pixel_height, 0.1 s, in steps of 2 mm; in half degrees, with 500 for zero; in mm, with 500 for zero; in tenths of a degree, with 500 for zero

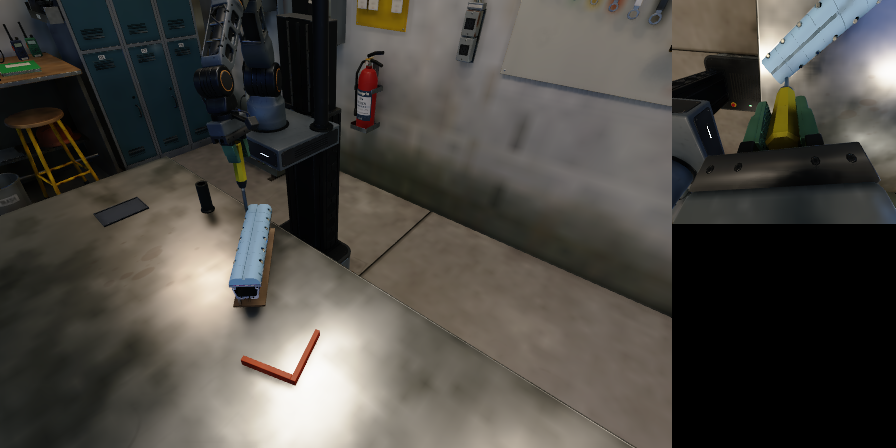R -257 433 845, 18 98 -10, -45 -1 -89, 30. Base. Camera 1476, 1 62 79, 100 -2 0

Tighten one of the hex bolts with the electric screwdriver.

R238156519500500500485 B500500500
